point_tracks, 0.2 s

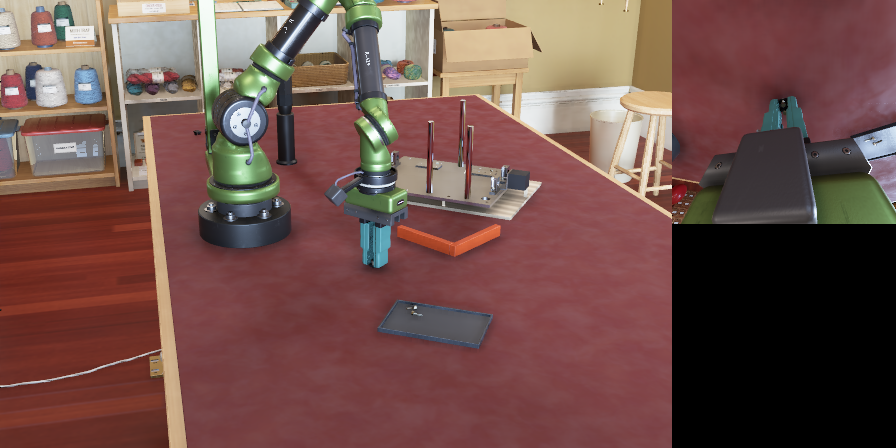R 65 55 1479, 1 93 37, 79 22 -57, 12. Camera 617, -1 -93 -37
0: (374.7, 188.0, 1.434)
1: (366.4, 253.6, 1.488)
2: (382.1, 258.2, 1.470)

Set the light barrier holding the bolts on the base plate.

0: (375.2, 181.4, 1.431)
1: (368.1, 247.7, 1.483)
2: (381.3, 251.5, 1.467)
